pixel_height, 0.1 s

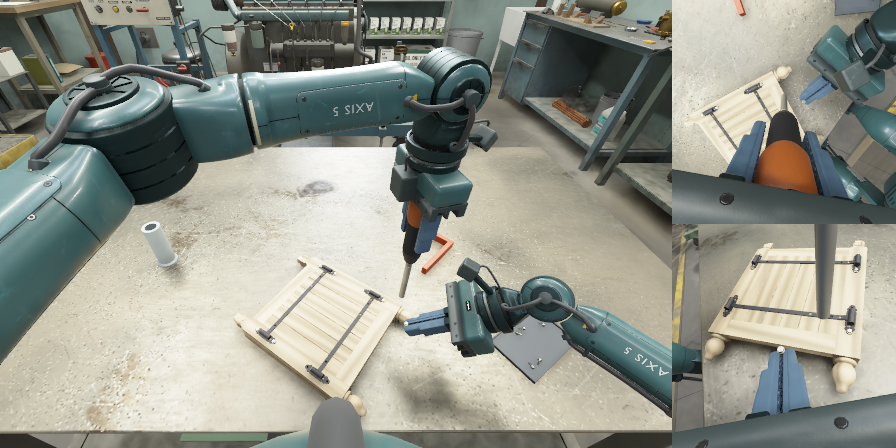R 135 490 289, -79 60 15, 18 0 98, 2. L 117 309 333, 1 100 1, 26 1 -97, 37. Base. Head 0 41. Camera 578, 0 66 75, 100 0 0

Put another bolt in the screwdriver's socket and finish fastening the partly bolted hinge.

R426331093498499490498 L430251269500500500490
